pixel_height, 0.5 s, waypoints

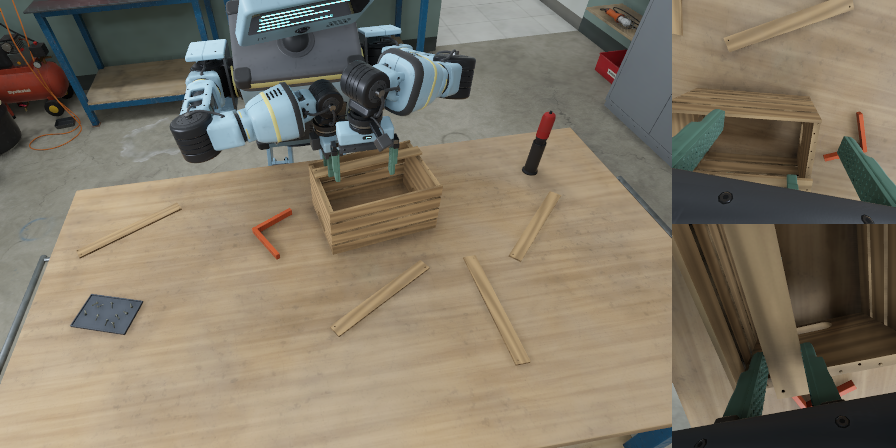R -50 748 917, -1 100 1, 29 1 -96, 33. L 36 618 739, 0 100 0, -99 0 -15, 110. Base. Camera 931, -3 73 69, 100 4 0

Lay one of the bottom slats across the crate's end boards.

R329169172499500501467 L364171312
